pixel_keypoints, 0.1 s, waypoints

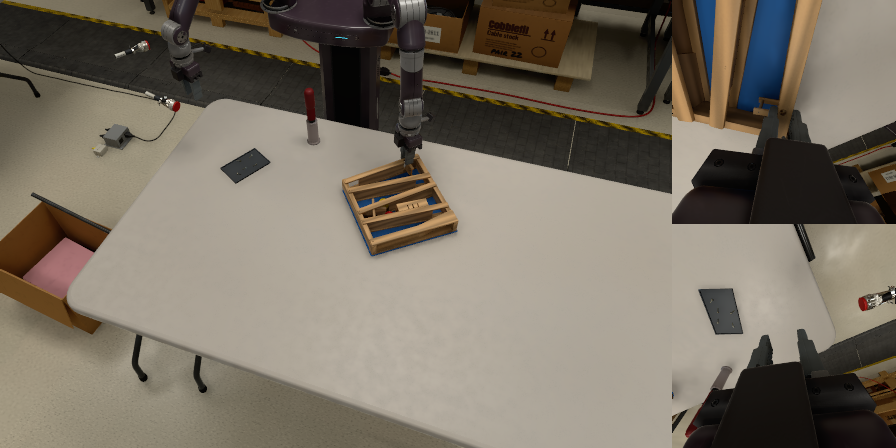R -475 -438 1832, 4 62 79, -76 -49 42, 38. L 238 -220 1838, 5 62 79, -40 -71 58, 19. Base. Camera 1372, -4 -62 -78

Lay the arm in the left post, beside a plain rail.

R348258500 L572360500566393502573408497 B500500500
